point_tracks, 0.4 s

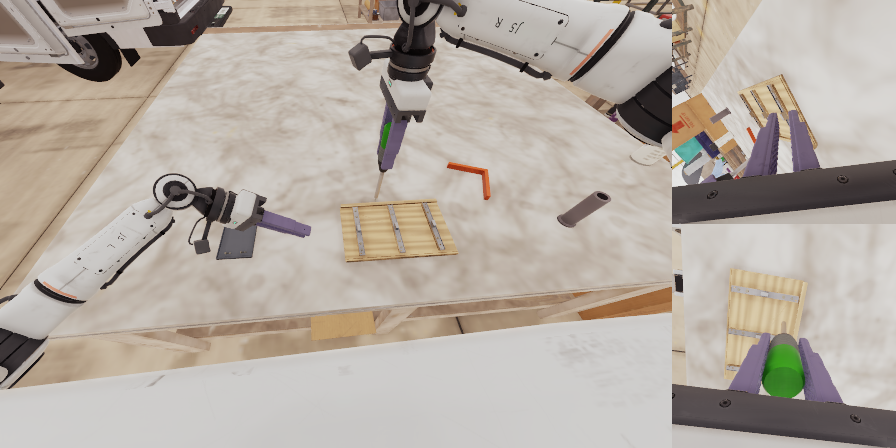R 110 -151 501, -3 57 82, -9 -82 56, 37. L -79 17 538, 80 28 53, -59 20 78, 14. Base. Camera 556, 0 -57 -82
0: (398.1, 101.0, 0.402)
1: (387.1, 164.1, 0.485)
2: (381.5, 147.4, 0.517)
10: (252.4, 215.1, 0.474)
11: (298.7, 231.3, 0.552)
12: (305.5, 228.8, 0.525)
base: (0.000, 0.000, 0.000)

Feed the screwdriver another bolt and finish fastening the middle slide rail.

0: (419.2, 109.6, 0.432)
1: (405.0, 166.1, 0.518)
2: (399.8, 153.0, 0.544)
10: (238.8, 215.1, 0.472)
11: (276.0, 242.0, 0.558)
12: (285.8, 234.1, 0.550)
